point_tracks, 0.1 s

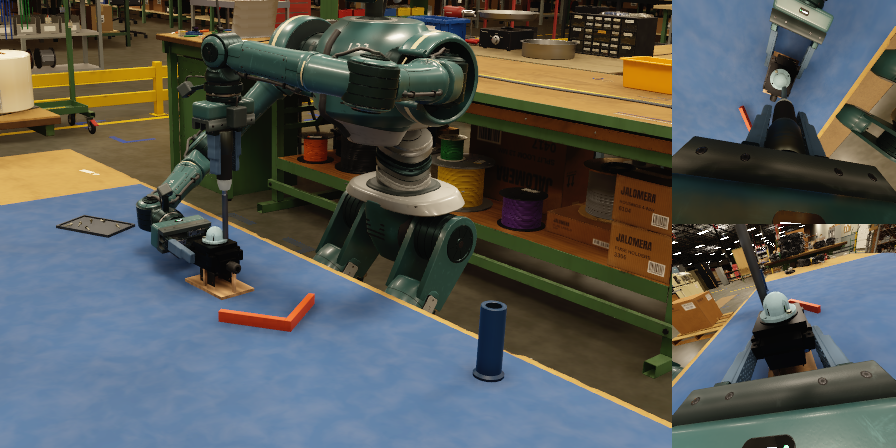R -245 54 1695, 65 36 -67, -75 18 -64, 72. L -204 -107 1624, -2 95 30, 66 -21 72, 34. Base. Camera 1377, 2 -95 -30
0: (173.7, 228.2, 1.776)
1: (226.7, 246.5, 1.725)
2: (186.4, 256.0, 1.666)
10: (222.7, 99.6, 1.588)
11: (234.7, 162.4, 1.643)
12: (212.5, 167.1, 1.604)
base: (0.000, 0.000, 0.000)

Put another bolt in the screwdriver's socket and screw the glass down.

0: (173.8, 228.2, 1.775)
1: (224.7, 246.9, 1.721)
2: (188.9, 255.4, 1.669)
10: (223.2, 102.9, 1.589)
11: (228.7, 167.0, 1.633)
12: (220.4, 168.8, 1.618)
